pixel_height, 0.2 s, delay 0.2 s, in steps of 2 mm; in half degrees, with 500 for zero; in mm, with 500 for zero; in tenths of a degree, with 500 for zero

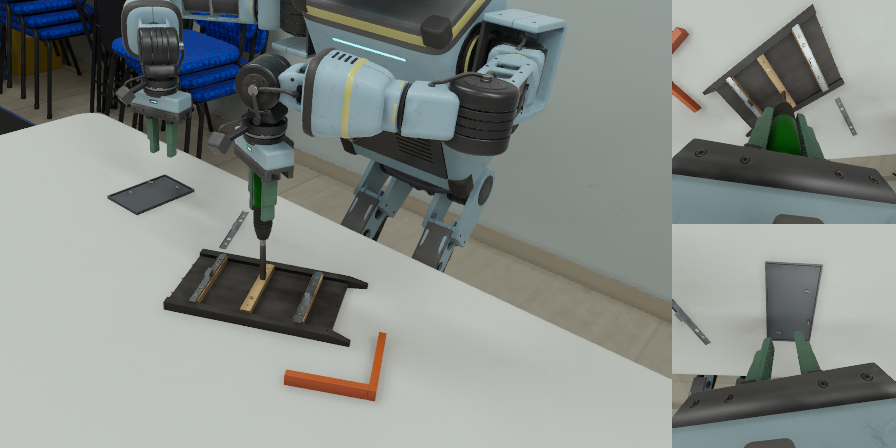R -302 599 1294, 0 100 0, -92 0 39, 30. L -76 543 977, 0 100 0, -53 0 85, 31. Base. Camera 1461, 4 50 87, 100 -8 0

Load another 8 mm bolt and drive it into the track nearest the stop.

R162147431500500500499 L261207458500500500469
